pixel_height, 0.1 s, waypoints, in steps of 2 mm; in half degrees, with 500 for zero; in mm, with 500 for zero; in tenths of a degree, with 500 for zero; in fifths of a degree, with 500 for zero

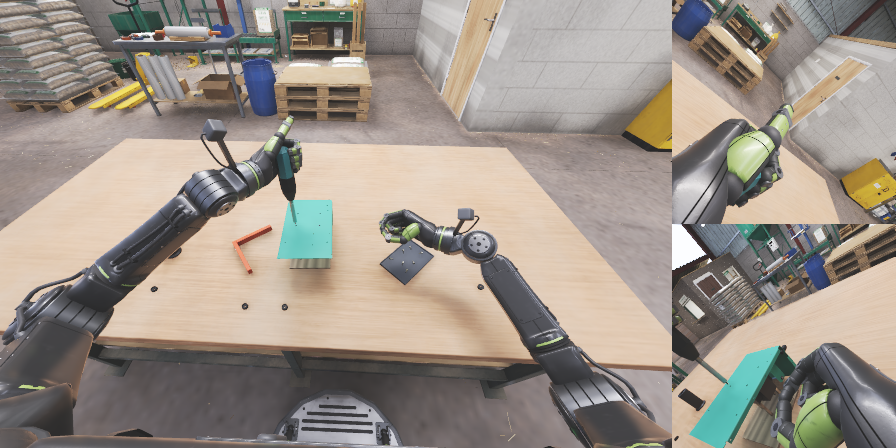R 108 450 393, -95 30 -10, -10 0 99, 0, tips 18 39 106, 19 50 107, 7 44 67, -10 42 59, -21 40 54. L -51 264 464, 96 9 27, 27 -3 -96, 0, tips 62 -97 80, 22 -36 69, 5 -35 72, -11 -35 73, -28 -43 78. Base. Head 2 47. Camera 1366, 0 73 68, 100 0 0

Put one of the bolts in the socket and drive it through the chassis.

R377231458500500500500t500501499i500498500m500500500r500500499l500501499 L312150551500501501500t500500500i500497496m500497494r500498497l500500498 B500500500
